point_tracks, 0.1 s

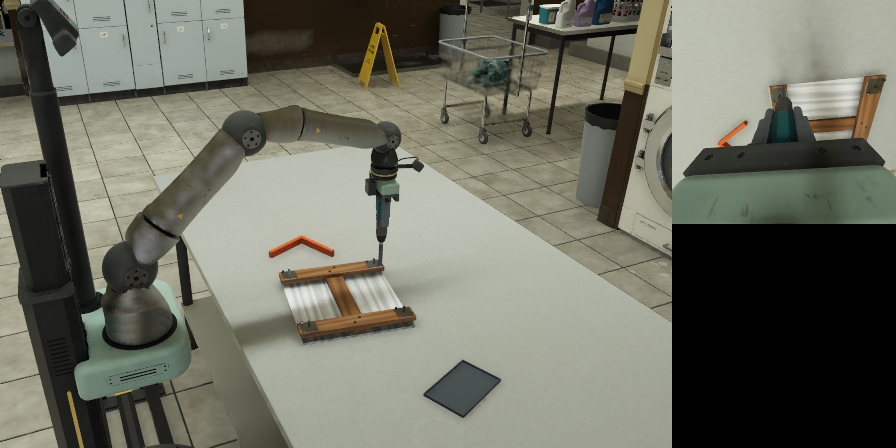R 120 -12 1683, 0 89 45, 24 44 -86, 27. Base. Camera 919, 0 -89 -45
0: (383.1, 175.4, 1.629)
1: (378.7, 214.4, 1.703)
2: (384.2, 222.2, 1.663)
base: (0.000, 0.000, 0.000)

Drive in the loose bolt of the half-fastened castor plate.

0: (383.1, 177.4, 1.631)
1: (379.2, 217.0, 1.701)
2: (383.6, 223.2, 1.669)
